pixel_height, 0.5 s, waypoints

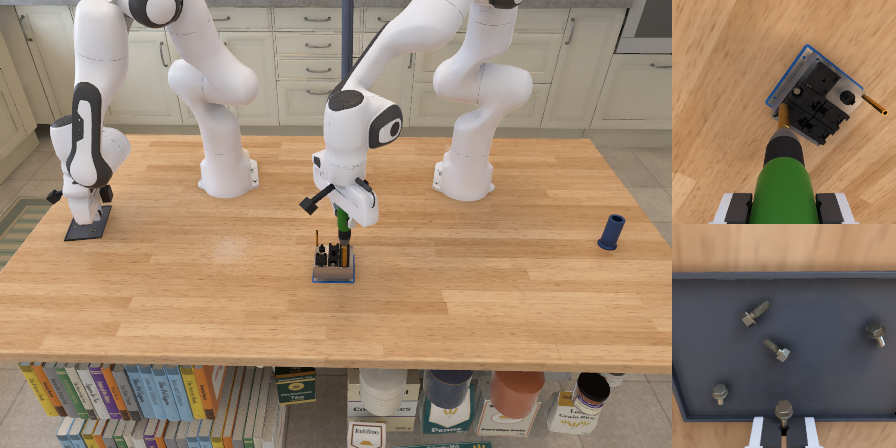R -660 860 1172, 0 100 0, -14 0 99, 3. L 18 705 950, 0 100 0, -56 0 83, 35. Camera 894, 0 61 79, 100 0 0

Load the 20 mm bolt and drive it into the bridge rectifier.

R101211050500504486497 L344213196500501500465
